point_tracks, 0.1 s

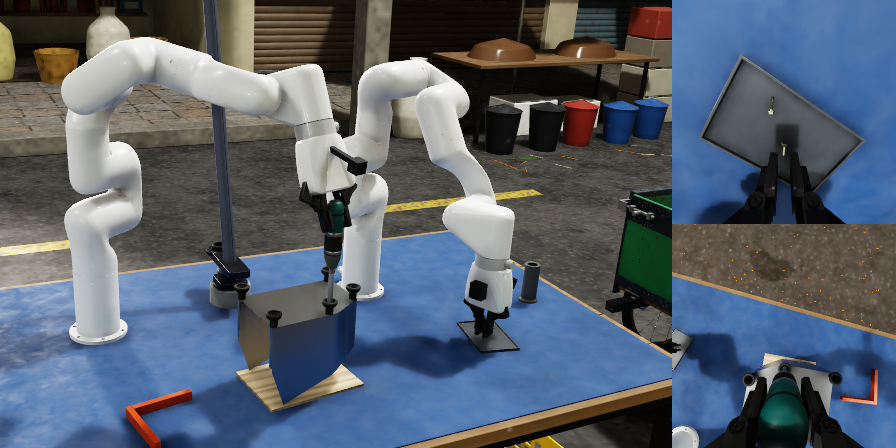R -3 -14 1526, 22 97 5, -74 20 -64, 34. L 341 232 1889, -5 94 34, 74 26 -62, 13. Camera 882, 5 -94 -34
0: (319.4, 152.4, 1.519)
1: (344.1, 212.9, 1.543)
2: (322.4, 218.6, 1.508)
10: (488.9, 276.0, 1.849)
11: (489.2, 326.3, 1.879)
12: (477.1, 321.5, 1.899)

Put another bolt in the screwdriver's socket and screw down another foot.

0: (319.4, 152.5, 1.520)
1: (337.4, 214.7, 1.532)
2: (329.4, 216.8, 1.519)
10: (488.8, 277.1, 1.850)
11: (490.2, 328.0, 1.877)
12: (475.9, 321.9, 1.903)
